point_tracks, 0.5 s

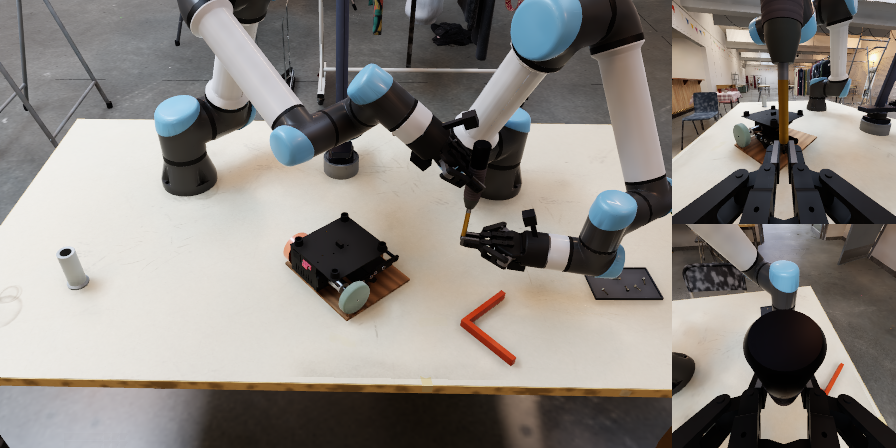R 267 -90 1101, 76 58 30, -20 64 -74, 33. L 290 34 1203, -98 -15 13, 19 -64 75, 8. Camera 937, 0 -76 -65
0: (428.7, 137.9, 1.065)
1: (472.8, 168.7, 1.121)
2: (472.4, 184.5, 1.081)
10: (529.6, 247.8, 1.188)
11: (471.7, 234.8, 1.214)
12: (471.5, 243.6, 1.193)

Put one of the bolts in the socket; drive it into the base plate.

0: (429.0, 134.9, 1.061)
1: (473.4, 167.2, 1.113)
2: (473.1, 180.1, 1.081)
10: (533.1, 248.2, 1.188)
11: (475.1, 235.1, 1.214)
12: (475.0, 244.1, 1.192)
